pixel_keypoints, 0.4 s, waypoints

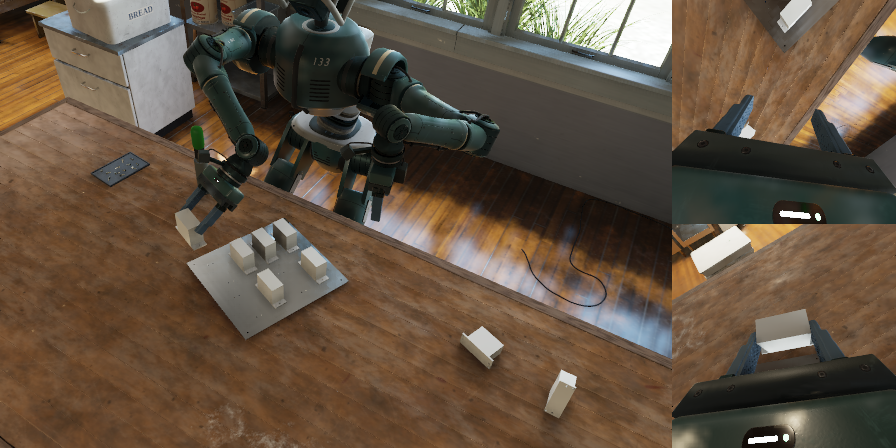R -327 -10 1267, -65 75 5, -61 -57 55, 66. L 100 -48 1242, -5 73 68, 27 -65 71, 82. Base. Camera 1091, 5 -73 -68

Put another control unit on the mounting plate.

R391433500365506502350478498 L549403500 B499565500
